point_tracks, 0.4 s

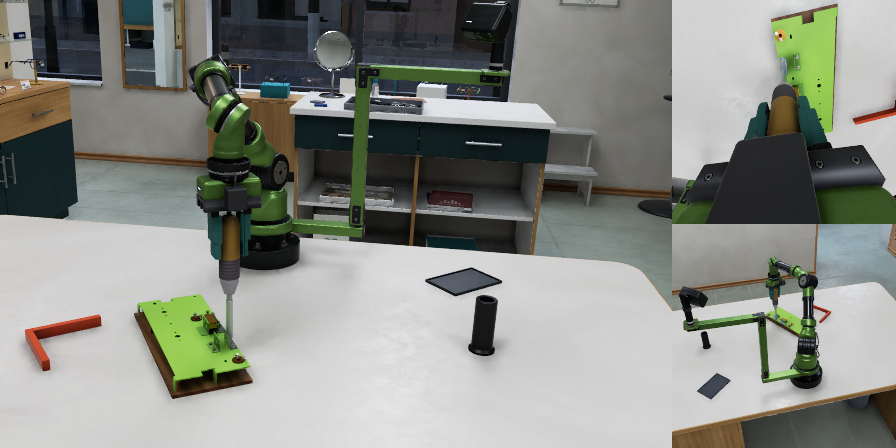R -177 41 1191, -4 95 31, -90 10 -42, 35. Camera 612, 4 -95 -31
0: (227.9, 177.5, 1.154)
1: (244.3, 245.8, 1.202)
2: (212.2, 249.5, 1.179)

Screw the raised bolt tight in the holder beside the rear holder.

0: (227.1, 178.7, 1.154)
1: (233.6, 248.3, 1.195)
2: (221.9, 249.6, 1.186)
